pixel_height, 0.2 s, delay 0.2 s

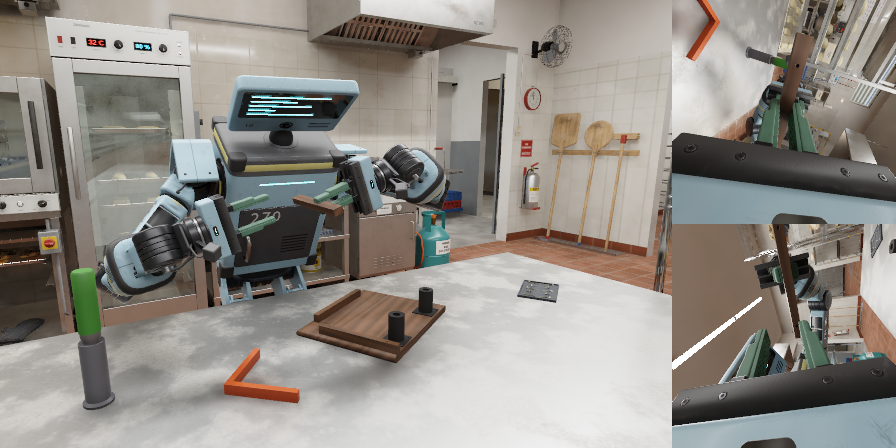R -141 126 822, 86 -26 44, 23 97 12, 36. L -28 116 820, -82 33 -46, -28 -94 -17, 12. Base. Camera 421, 0 19 98, 100 1 0

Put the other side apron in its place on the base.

R263209295500500500500 L351224252523486468488 B500500500
